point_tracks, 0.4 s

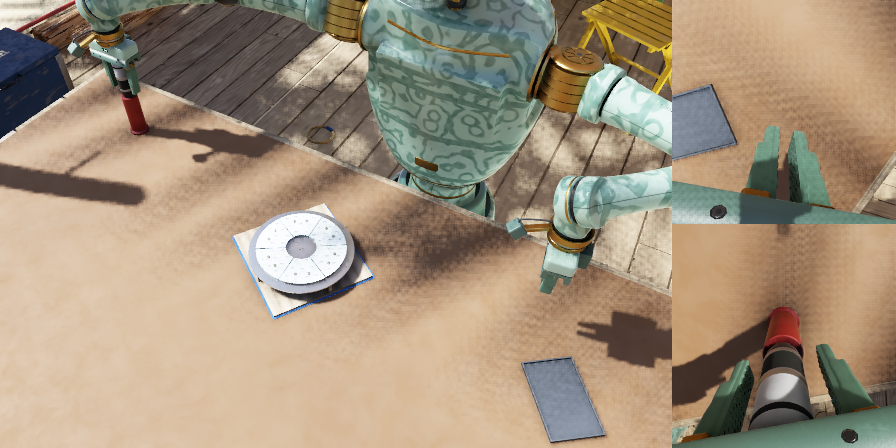R -509 -337 1421, 0 67 75, -87 -37 33, 56. L 377 105 1049, 1 67 75, 37 -69 62, 10. Base. Camera 976, 0 -66 -75
0: (109.9, 38.8, 1.332)
1: (135.9, 88.1, 1.409)
2: (112.5, 78.9, 1.434)
10: (565.7, 238.3, 0.960)
11: (547.7, 275.4, 1.059)
12: (545.1, 288.3, 1.040)
base: (0.000, 0.000, 0.000)

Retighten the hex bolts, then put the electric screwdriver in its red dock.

0: (109.0, 35.7, 1.327)
1: (135.0, 85.5, 1.403)
2: (111.5, 76.2, 1.429)
10: (565.9, 238.3, 0.960)
11: (547.9, 275.5, 1.059)
12: (545.3, 288.3, 1.040)
